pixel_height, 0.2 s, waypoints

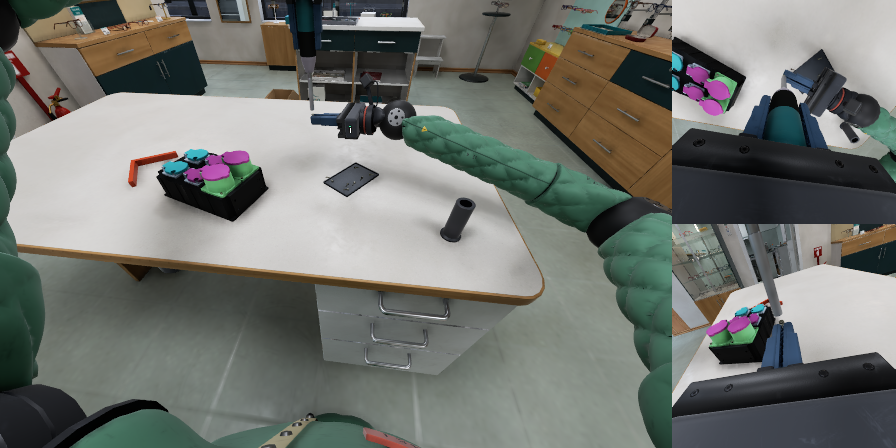R -52 273 646, -95 11 29, 29 1 96, 2. L -62 109 649, 1 100 0, 99 -1 -10, 36. Base. Camera 447, 0 72 70, 100 0 0

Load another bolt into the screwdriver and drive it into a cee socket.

R315118173500500500501 L306041338500500500494 B500500500
